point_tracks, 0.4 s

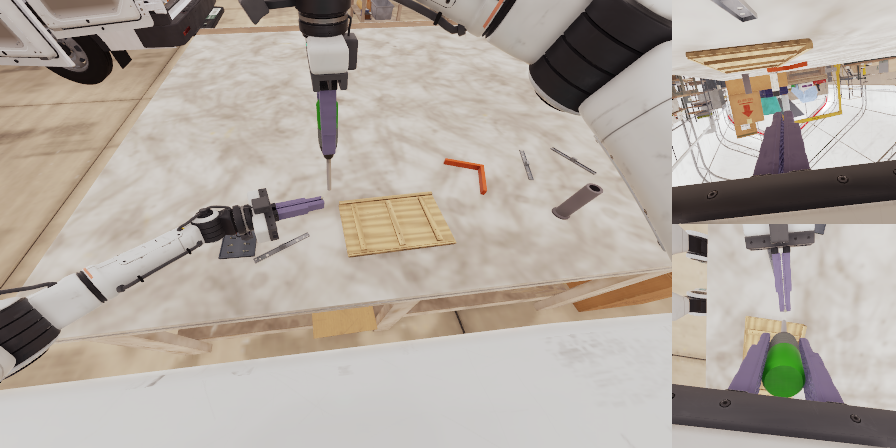R -17 -163 433, 0 57 82, -14 -81 56, 38. L -45 -54 579, 93 -23 29, -36 -77 52, 2. Base. Camera 558, 0 -57 -82
0: (324.0, 68.1, 0.334)
1: (328.2, 148.2, 0.416)
2: (324.7, 130.1, 0.449)
10: (270.7, 212.0, 0.544)
11: (316.4, 198.9, 0.585)
12: (319.1, 205.0, 0.573)
base: (0.000, 0.000, 0.000)

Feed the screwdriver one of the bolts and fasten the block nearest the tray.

0: (323.8, 67.5, 0.333)
1: (327.8, 146.2, 0.418)
2: (324.9, 131.2, 0.445)
10: (275.3, 211.3, 0.542)
11: (320.8, 197.0, 0.579)
12: (323.4, 202.6, 0.568)
